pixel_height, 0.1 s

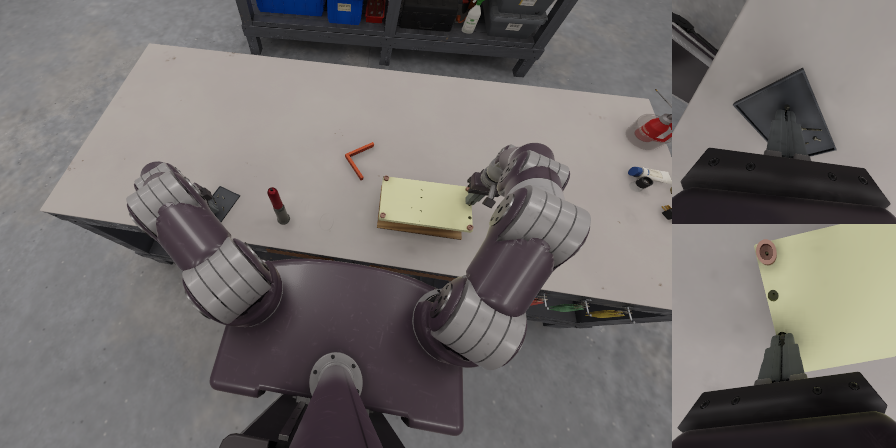R 461 829 448, -4 100 0, -99 -4 16, 6. L -458 920 456, 16 98 7, -43 1 90, 2. Base. Camera 937, 0 92 40, 100 0 0

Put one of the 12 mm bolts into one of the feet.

R470198110500500500515 L212209017500500500499 B500500500
